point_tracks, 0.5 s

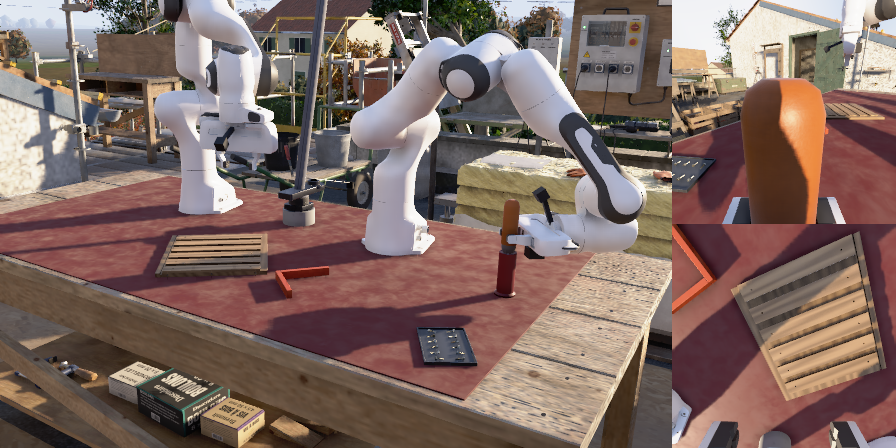R -244 -151 1695, -1 96 29, -96 -9 27, 60. L 386 26 1502, -100 2 -9, -9 -28 96, 35. Camera 1341, 1 -96 -28
0: (236.3, 115.1, 1.660)
1: (252.6, 164.1, 1.684)
2: (223.3, 161.9, 1.705)
10: (559.9, 233.4, 1.513)
11: (503.8, 230.9, 1.529)
12: (512.1, 238.3, 1.476)

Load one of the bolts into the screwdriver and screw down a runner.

0: (241.2, 83.0, 1.571)
1: (259.3, 133.8, 1.615)
2: (225.6, 134.8, 1.594)
10: (559.9, 233.4, 1.513)
11: (506.4, 233.2, 1.512)
12: (509.4, 235.9, 1.493)
